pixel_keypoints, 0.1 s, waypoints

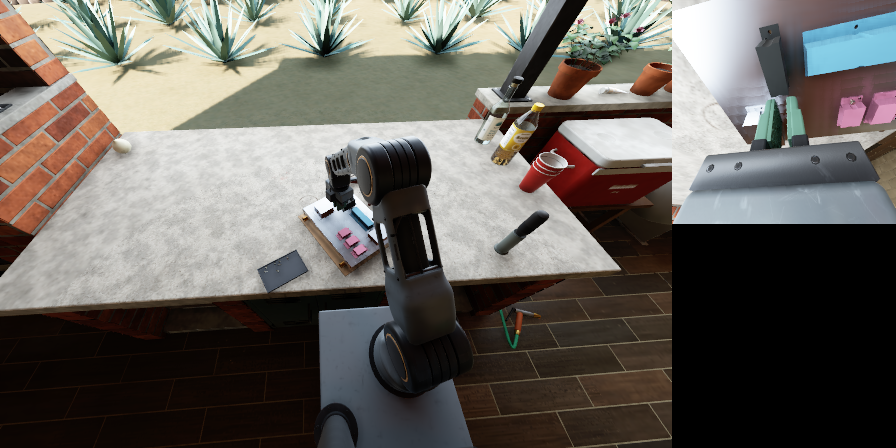R 14 -73 835, 3 57 82, 58 66 -48, 11. Base. Head -4 54. Camera 716, 0 -59 -81

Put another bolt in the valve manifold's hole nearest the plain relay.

R502433493499462498506473489 B500500500 E499500
